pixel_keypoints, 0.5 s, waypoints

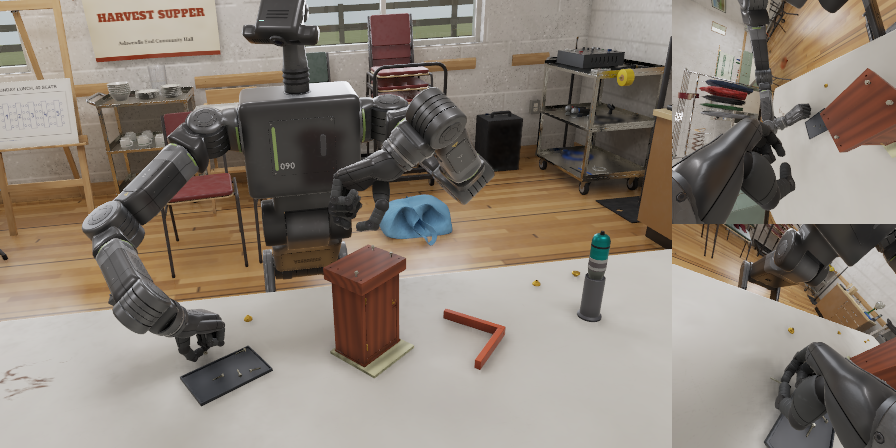R -262 262 1051, 9 89 45, 53 -43 73, 0, tips 18 41 105, 19 54 107, 7 45 63, -11 43 56, -22 42 51. L 25 13 854, -23 97 -4, 84 18 -51, 3, tips 18 -34 106, 18 -60 108, 6 -44 74, -10 -40 66, -22 -39 60. Base. Camera 654, -5 -92 -40

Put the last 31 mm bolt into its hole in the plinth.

R374517483404603436414593441t501504497i501496497m500500501r500500500l500500500 L531404500519512502509509499t500500500i500501500m500500500r500500500l500500500 B500500500
